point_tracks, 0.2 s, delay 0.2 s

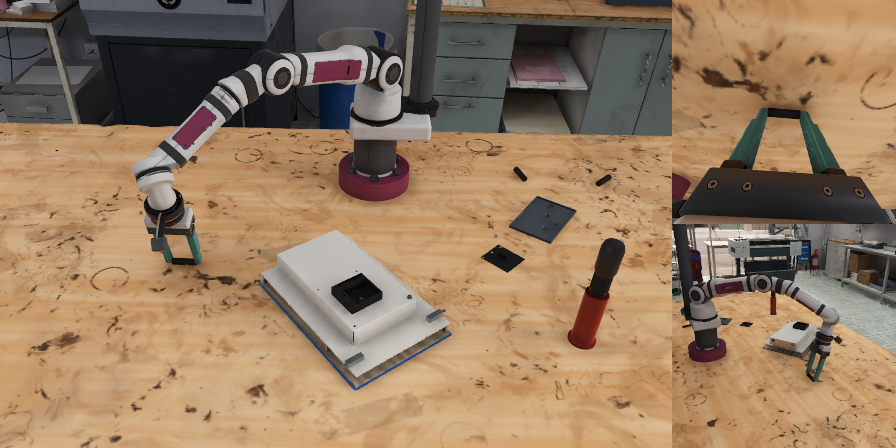R -306 66 1241, 1 62 79, -100 -4 5, 48. Camera 815, 0 -80 -60
0: (168.7, 218.8, 1.147)
1: (198.7, 256.8, 1.239)
2: (165.4, 255.4, 1.243)

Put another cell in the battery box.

0: (169.2, 210.3, 1.133)
1: (197.1, 248.9, 1.226)
2: (167.9, 248.6, 1.227)
